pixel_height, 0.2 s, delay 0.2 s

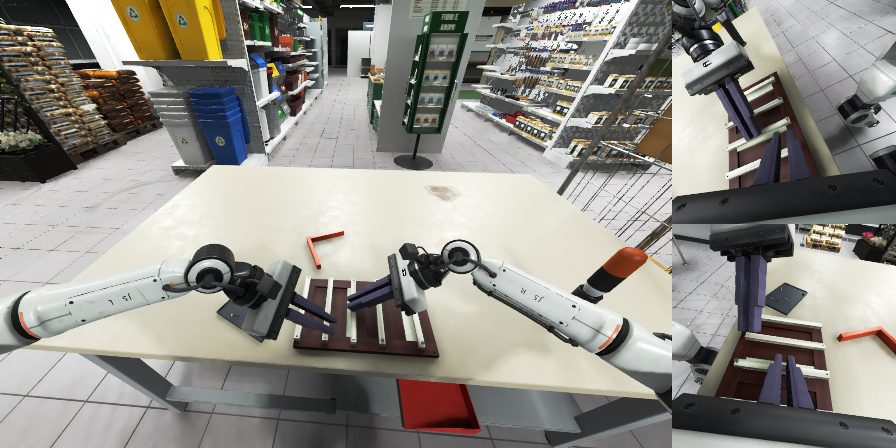R 43 480 310, -75 66 5, 6 0 100, 9. L -16 458 244, 69 73 3, -24 27 -93, 11. Base. Head 4 38. Camera 518, 0 61 79, 100 0 0

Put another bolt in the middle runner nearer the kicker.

R353303035500500499501 L315317064528519511500 B500500500
